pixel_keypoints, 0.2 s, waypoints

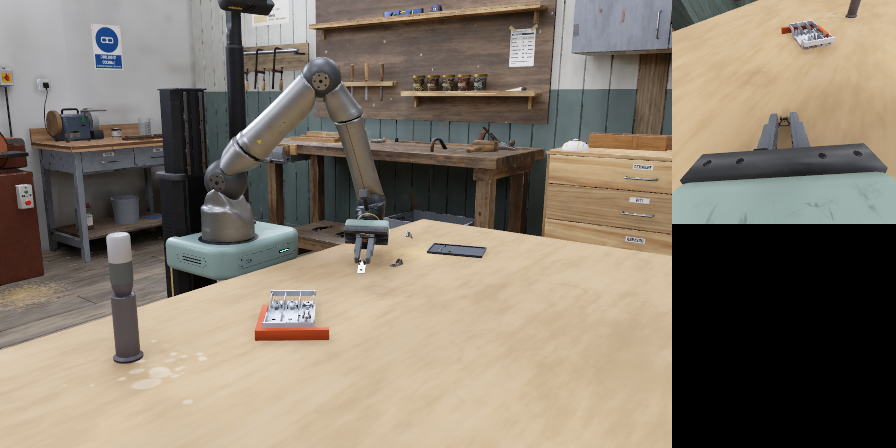R 66 83 1470, -15 64 -75, -99 -4 16, 16. Base. Camera 430, 0 -98 -22

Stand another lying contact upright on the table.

R531506503531553504519552503 B500500500
